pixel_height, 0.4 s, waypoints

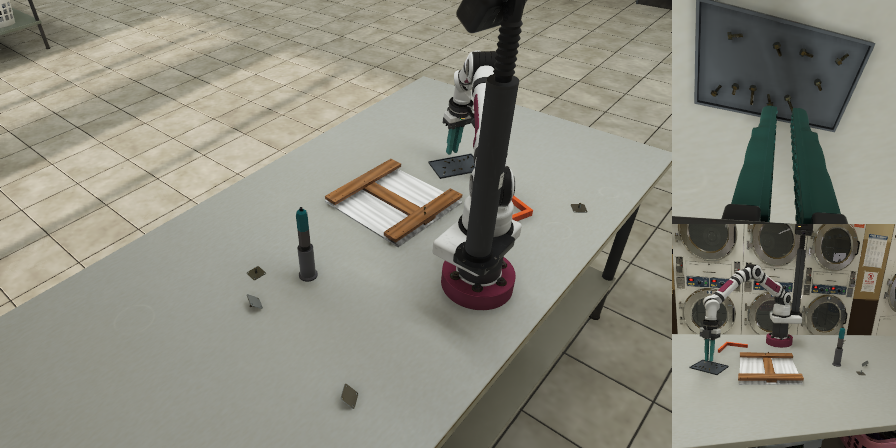R 317 918 1498, -5 99 11, -92 0 -39, 11. Camera 975, -3 62 78, 100 5 0

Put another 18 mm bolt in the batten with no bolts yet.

R457144056487509495506
